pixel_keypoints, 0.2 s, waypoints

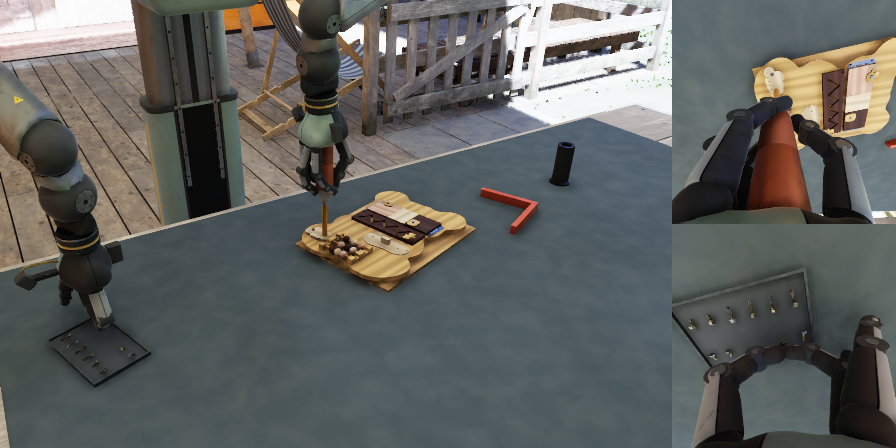R -387 158 978, -3 85 52, -64 -41 65, 0, tips 0 -8 128, 23 88 141, 0 7 130, -23 78 145. L -16 -79 1148, 6 85 52, 85 -32 42, 27, tips 0 15 144, 23 0 146, 0 -29 147, -23 -1 146. Base. Camera 644, 0 -87 -50

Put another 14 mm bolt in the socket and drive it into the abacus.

R249553500t500504498i500501499m500496499r500500500 L486352502498436499484443505t500481491i500500501m500527491r500500499 B500500500
